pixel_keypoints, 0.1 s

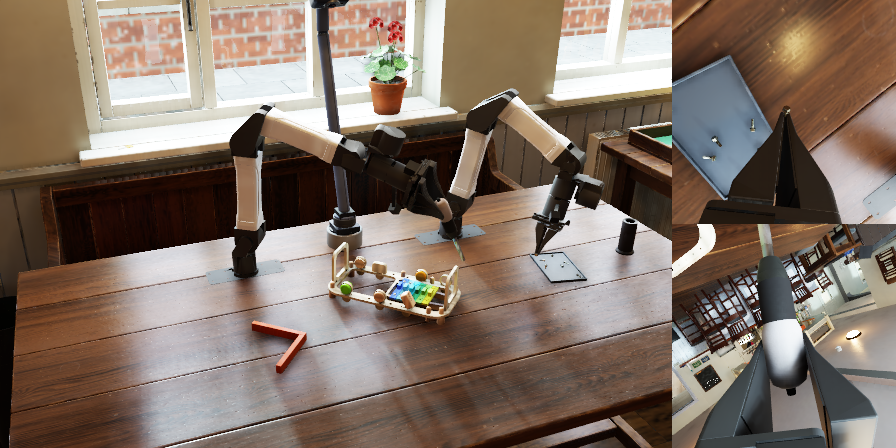R 247 -30 1704, 87 44 -21, 47 -64 61, 34. L 519 70 1883, -26 93 27, -87 -35 36, 2. Camera 952, -1 -90 -44

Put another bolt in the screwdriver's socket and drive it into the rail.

R558455497602493501609471495 L707478494683540490688543490
